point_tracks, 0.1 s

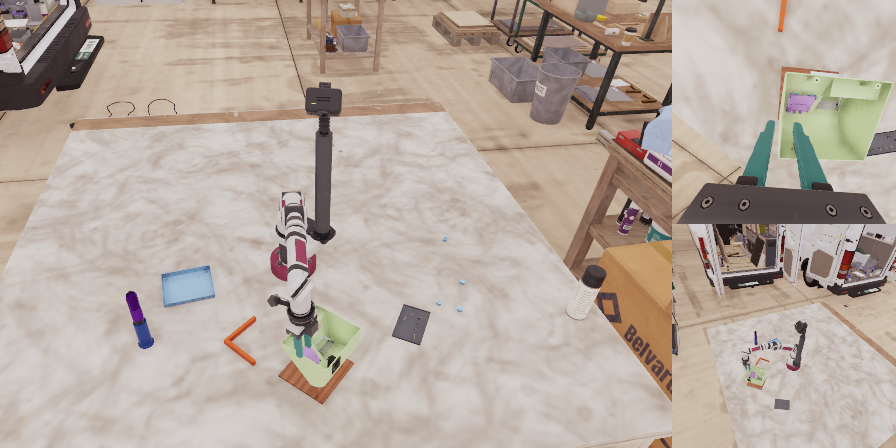R -85 331 1318, 0 74 67, 56 -55 61, 26. Camera 1292, 3 -78 -63
0: (300.8, 319.7, 1.238)
1: (297.5, 353.6, 1.304)
2: (308.0, 341.3, 1.333)

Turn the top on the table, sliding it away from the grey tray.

0: (300.8, 322.1, 1.244)
1: (297.6, 355.7, 1.310)
2: (308.0, 343.4, 1.338)
